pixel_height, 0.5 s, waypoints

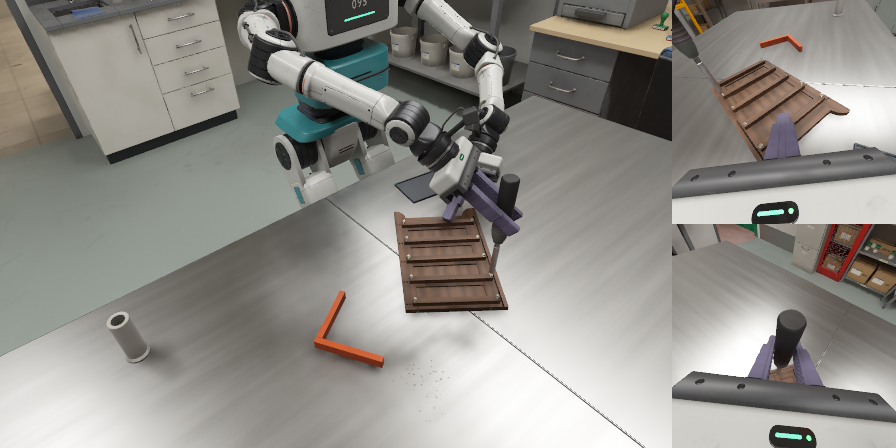R 275 530 617, 70 64 -31, -41 0 -91, 31. L 210 666 807, -49 57 -66, -80 0 60, 0. Base. Camera 703, -5 64 77, 100 8 0

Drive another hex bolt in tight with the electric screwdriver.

R510222167500500500469 L447218026501501499500 B500500500
